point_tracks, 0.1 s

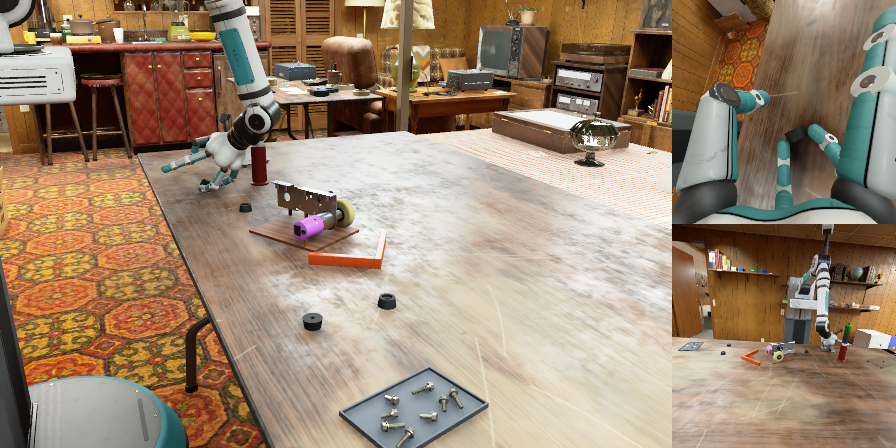R -340 -127 1484, -68 48 55, 57 82 -1, 65, tips 0 -41 146, 113 -37 129, 24 33 147, -24 33 147, -113 -37 129. Base. Camera 437, 0 -94 -35
0: (228.6, 146.6, 1.418)
1: (191.4, 159.1, 1.484)
2: (210.6, 186.6, 1.483)
3: (0.000, -0.041, 0.146)
4: (0.113, -0.037, 0.129)
5: (0.024, 0.033, 0.147)
6: (-0.024, 0.033, 0.147)
7: (-0.113, -0.037, 0.129)
base: (0.000, 0.000, 0.000)

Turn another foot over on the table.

0: (231.1, 149.6, 1.418)
1: (192.5, 158.1, 1.482)
2: (210.2, 187.1, 1.484)
3: (0.000, -0.042, 0.146)
4: (0.113, -0.036, 0.129)
